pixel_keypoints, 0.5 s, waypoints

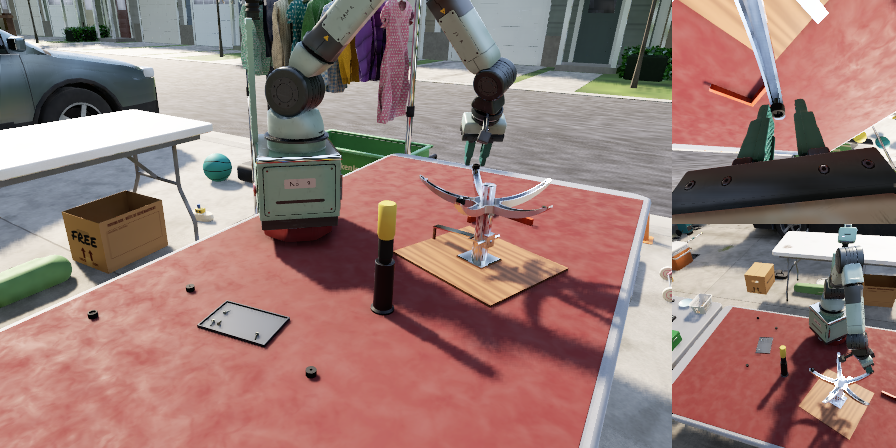R 349 -163 1209, 2 68 74, -100 -4 6, 26. Camera 548, 1 -92 -40

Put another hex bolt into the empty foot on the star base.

R587312411593390396569386403
